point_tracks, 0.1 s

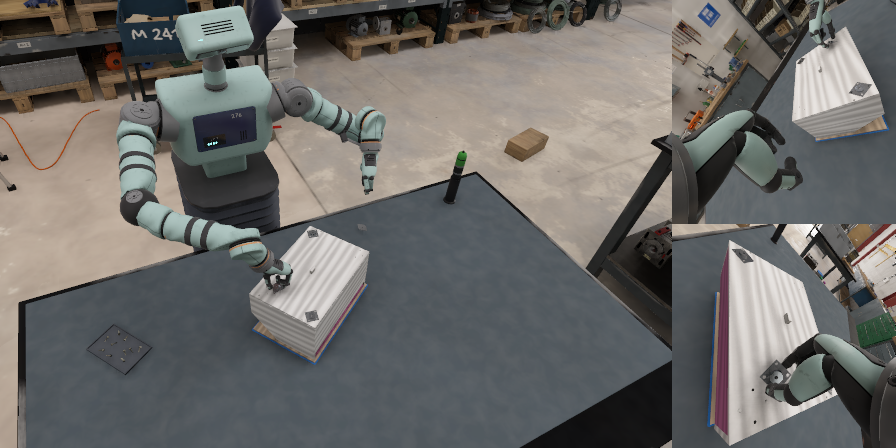R -159 166 1229, -19 74 65, 95 -3 31, 11, tips 13 23 104, 13 57 105, 6 37 57. L 89 -105 1395, -5 73 69, -10 -69 72, 12, tips 14 -22 91, 15 -57 92, 5 -36 62. Base. Camera 1151, 5 -72 -69
0: (281.0, 253.8, 1.151)
1: (270.1, 285.2, 1.224)
2: (281.7, 284.4, 1.234)
3: (0.013, 0.023, 0.104)
4: (0.013, 0.057, 0.105)
5: (0.006, 0.037, 0.057)
10: (368.2, 156.0, 1.312)
11: (363.4, 185.3, 1.406)
12: (364.9, 191.9, 1.383)
13: (0.014, -0.022, 0.091)
14: (0.015, -0.057, 0.092)
15: (0.005, -0.036, 0.062)
base: (0.000, 0.000, 0.000)

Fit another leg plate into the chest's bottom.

0: (281.6, 254.4, 1.152)
1: (269.4, 285.9, 1.224)
2: (283.3, 284.9, 1.236)
3: (0.013, 0.016, 0.104)
4: (0.013, 0.062, 0.105)
5: (0.005, 0.037, 0.061)
10: (368.1, 156.0, 1.312)
11: (363.4, 185.3, 1.406)
12: (364.9, 191.8, 1.383)
13: (0.014, -0.023, 0.091)
14: (0.014, -0.057, 0.092)
